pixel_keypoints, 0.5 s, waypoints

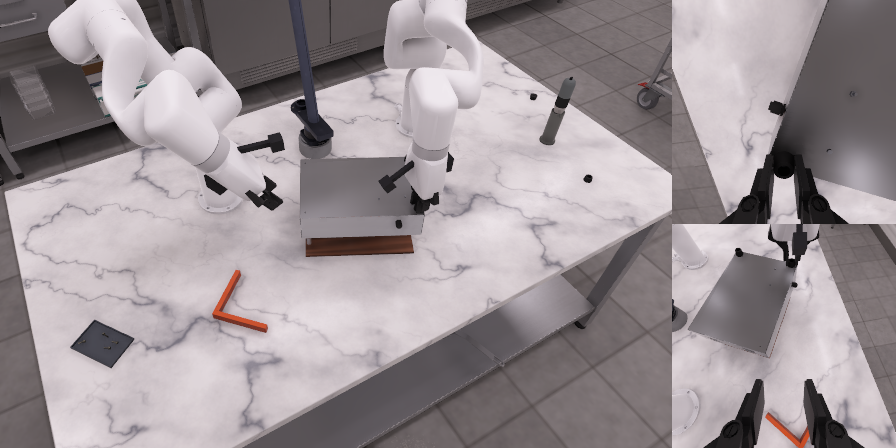R -138 -64 1044, 53 41 74, 33 71 -63, 40. L 194 -57 1192, 0 66 75, -38 -70 61, 20. Camera 1049, 0 -66 -75

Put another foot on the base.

R390407500 L589405503580459498584467508
